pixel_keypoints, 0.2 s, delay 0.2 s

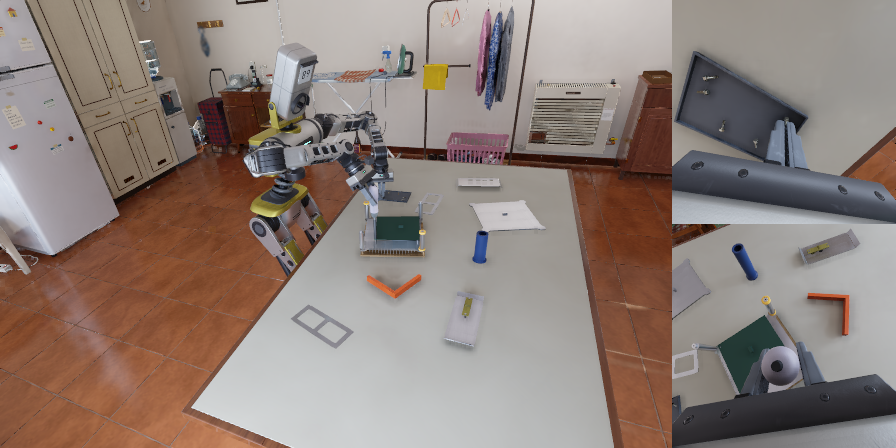R 142 -87 1373, 57 81 15, -51 48 -71, 35. L 219 -143 1846, 9 85 52, -99 4 10, 2. Base. Camera 873, -9 -85 -52

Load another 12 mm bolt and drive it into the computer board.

R519400488540440483535446493 L545412497538449480546451478 B500500500
